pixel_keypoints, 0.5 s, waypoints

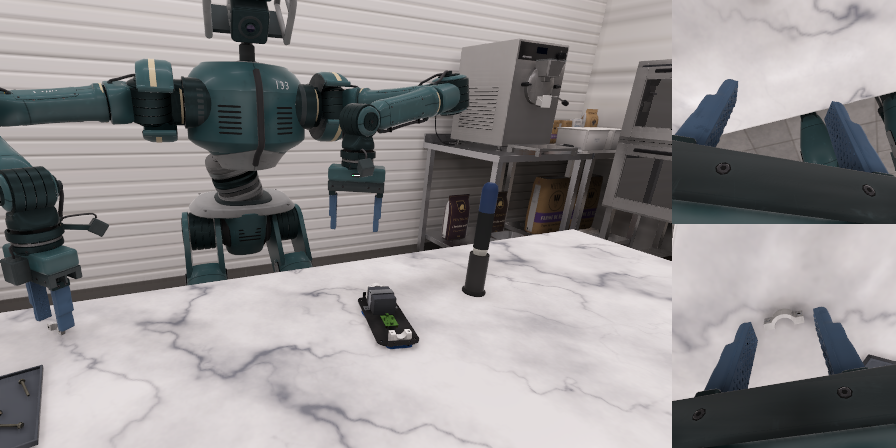R -452 149 611, -4 95 30, 90 16 -40, 50. L 39 0 794, -3 95 31, -99 -6 9, 76. Base. Camera 373, 4 -95 -31

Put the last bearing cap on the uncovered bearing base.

R206545508208639507234656507 L520413500 B500500500
